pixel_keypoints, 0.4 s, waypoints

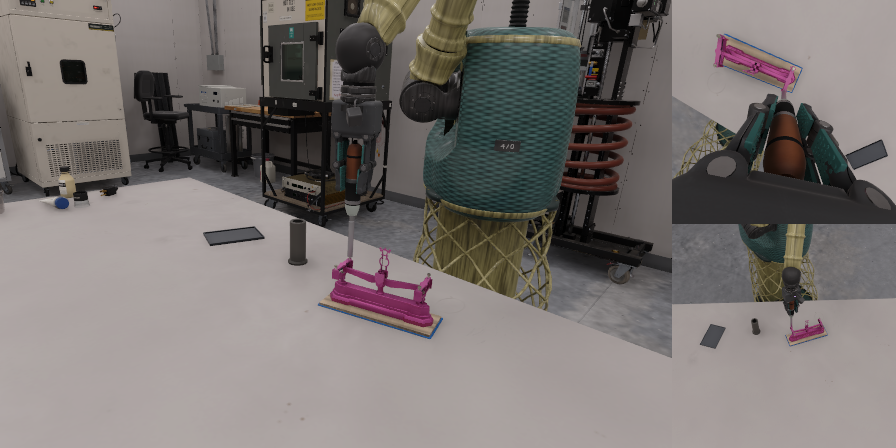R 34 -82 832, -4 94 33, -92 -16 36, 28. Camera 429, 3 -95 -32

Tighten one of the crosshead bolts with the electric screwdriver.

R520340502521438508512436496
